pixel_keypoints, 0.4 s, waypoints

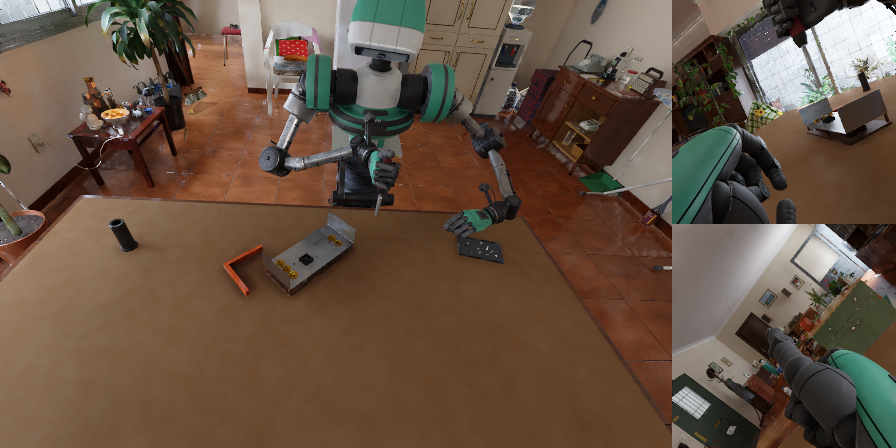R 190 -134 791, 85 33 -40, -52 47 -72, 0, tips 67 94 80, 22 38 71, 5 32 59, -11 31 59, -28 40 70. L 360 24 1003, -71 55 44, 61 17 78, 2, tips 18 -35 107, 18 -59 108, 7 -43 74, -10 -40 66, -21 -40 59. Base. Camera 1515, 7 -73 -68

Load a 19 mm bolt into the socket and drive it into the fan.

R550396495593412494590415493t497502500i500501496m500502497r500501497l500501498 L656483496630519513626516521t500499500i500500500m500500500r500500500l500500500 B500500500
